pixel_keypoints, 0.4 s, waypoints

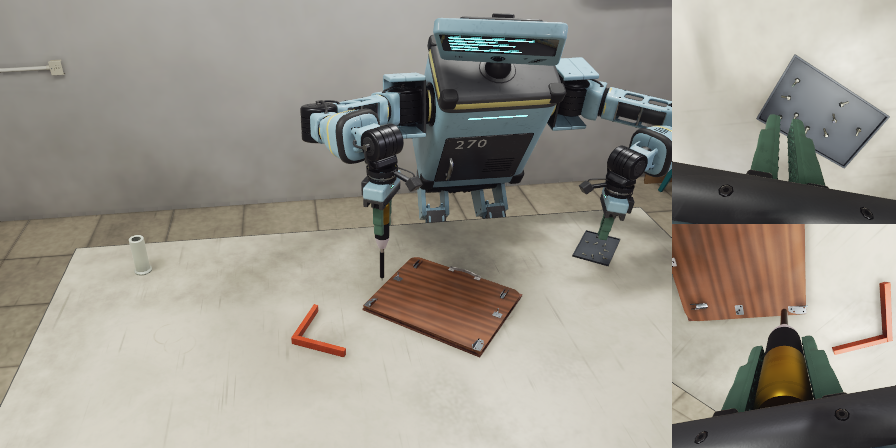R 108 3 1454, 4 86 51, -43 48 -77, 35. L 714 26 1673, -7 86 50, 24 -48 85, 10. Base. Camera 995, -3 -85 -52

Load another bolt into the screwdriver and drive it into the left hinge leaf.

R536451509539511506532526512 L776469517767521519768531516 B500500500
